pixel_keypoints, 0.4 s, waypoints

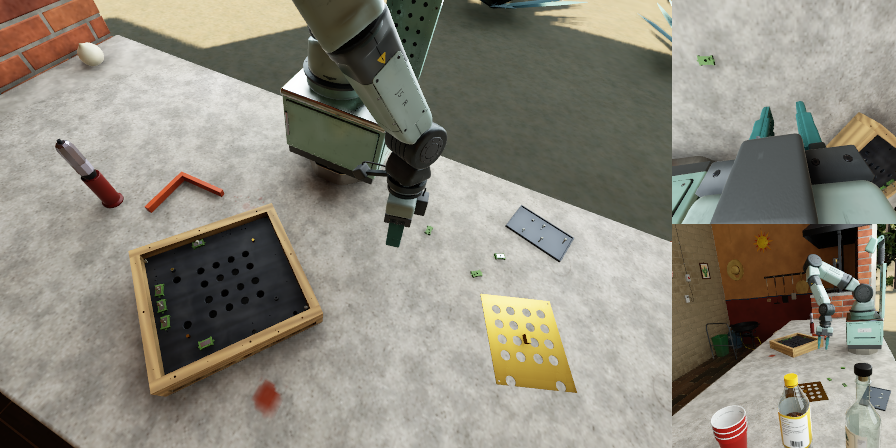R 125 20 644, 0 69 72, -29 69 -66, 34. Camera 644, 6 -54 -84

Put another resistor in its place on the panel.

R600440630595482615587505632
